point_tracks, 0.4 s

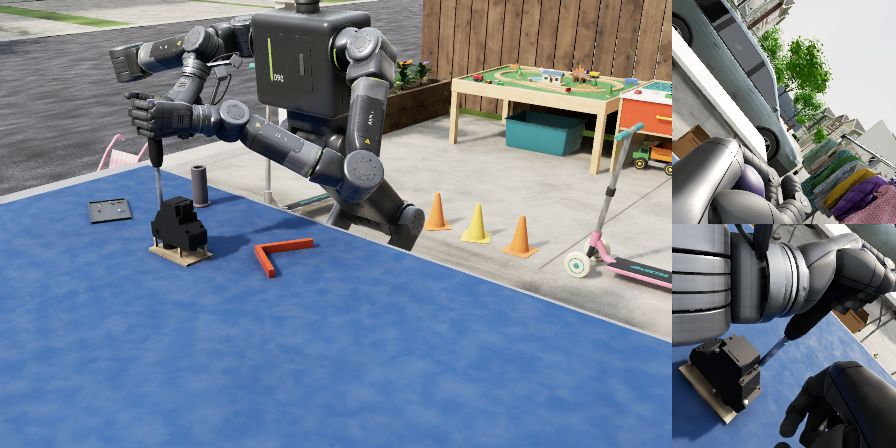R -338 -195 1653, 0 93 38, -44 34 -83, 0, tips 18 36 107, 19 57 108, 6 43 74, -10 41 66, -21 39 60. L -436 -249 1494, -96 -21 19, 24 -25 94, 0, tips 36 -63 103, 20 -36 70, 6 -35 69, -9 -31 65, -22 -31 60. Base. Camera 1423, 0 -93 -38
0: (183.0, 85.8, 1.608)
1: (190.0, 137.0, 1.661)
2: (184.6, 139.1, 1.645)
3: (0.018, 0.036, 0.107)
4: (0.019, 0.057, 0.108)
5: (0.006, 0.043, 0.074)
6: (-0.010, 0.041, 0.066)
7: (-0.021, 0.039, 0.060)
10: (177.5, 113.0, 1.471)
11: (126.8, 102.3, 1.503)
12: (121.8, 103.2, 1.485)
13: (0.036, -0.063, 0.103)
14: (0.020, -0.036, 0.070)
15: (0.006, -0.035, 0.069)
16: (-0.009, -0.031, 0.065)
17: (-0.022, -0.031, 0.060)
base: (0.000, 0.000, 0.000)

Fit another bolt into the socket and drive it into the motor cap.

0: (183.0, 85.7, 1.608)
1: (190.0, 136.9, 1.661)
2: (184.6, 139.1, 1.645)
3: (0.017, 0.037, 0.106)
7: (-0.021, 0.040, 0.059)
10: (177.5, 113.7, 1.472)
11: (126.9, 103.4, 1.505)
12: (121.9, 104.4, 1.486)
13: (0.035, -0.066, 0.102)
14: (0.021, -0.046, 0.055)
15: (0.005, -0.045, 0.062)
16: (-0.010, -0.042, 0.055)
17: (-0.022, -0.040, 0.049)
